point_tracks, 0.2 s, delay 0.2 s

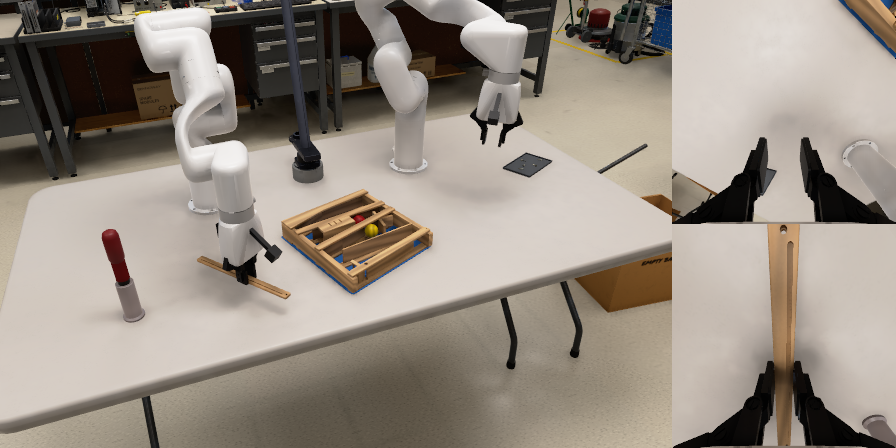R -206 108 1268, 4 85 53, -56 46 -69, 19. L 417 -234 1470, -2 85 53, -93 -21 30, 35. Camera 833, -4 -84 -53
0: (237.9, 225.8, 1.204)
1: (250.4, 265.7, 1.281)
2: (238.9, 274.5, 1.254)
10: (500.1, 90.6, 1.406)
11: (481.7, 133.0, 1.478)
12: (502.9, 136.3, 1.462)

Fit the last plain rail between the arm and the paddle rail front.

0: (252.3, 199.4, 1.175)
1: (256.8, 243.1, 1.249)
2: (246.1, 247.3, 1.232)
10: (491.2, 95.6, 1.395)
11: (461.8, 136.1, 1.442)
12: (480.2, 141.4, 1.455)
